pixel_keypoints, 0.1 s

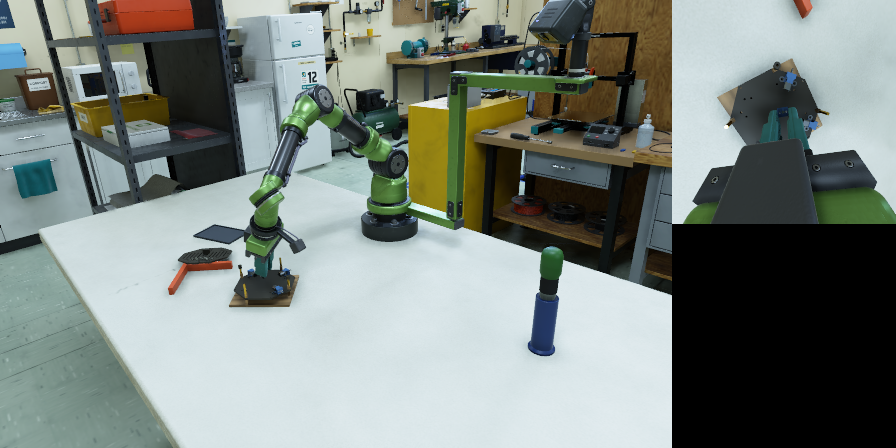R -172 104 1150, -13 72 68, 35 -61 71, 14. Camera 590, -6 -92 -38

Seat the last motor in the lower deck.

R426511497424567506430559495
